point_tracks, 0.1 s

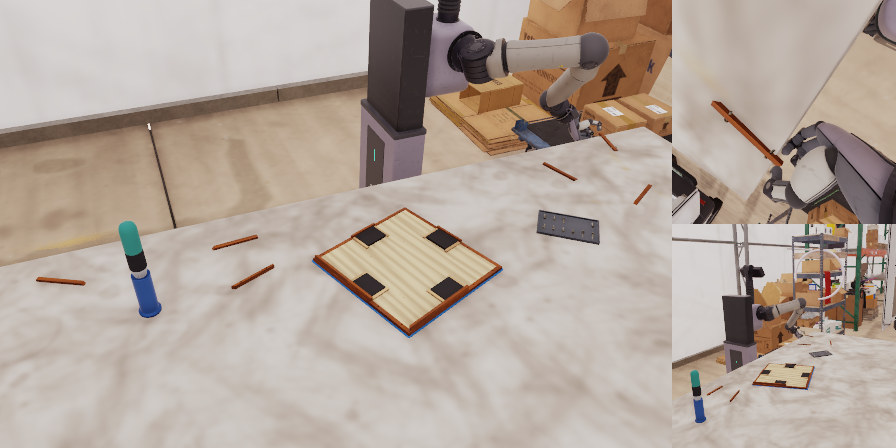R 836 -286 1853, 100 7 -3, -4 80 60, 10, tips 14 23 91, 14 55 92, 5 36 62, -8 34 55. Base. Camera 914, 0 -79 -61
0: (561.0, 130.3, 1.856)
1: (600.6, 128.4, 1.844)
2: (597.7, 136.9, 1.862)
3: (0.014, 0.023, 0.091)
4: (0.014, 0.055, 0.092)
5: (0.005, 0.036, 0.062)
6: (-0.008, 0.034, 0.055)
base: (0.000, 0.000, 0.000)

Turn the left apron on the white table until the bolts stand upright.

0: (560.6, 130.3, 1.855)
1: (600.3, 128.4, 1.844)
2: (597.4, 136.9, 1.861)
4: (0.014, 0.055, 0.091)
6: (-0.008, 0.034, 0.056)
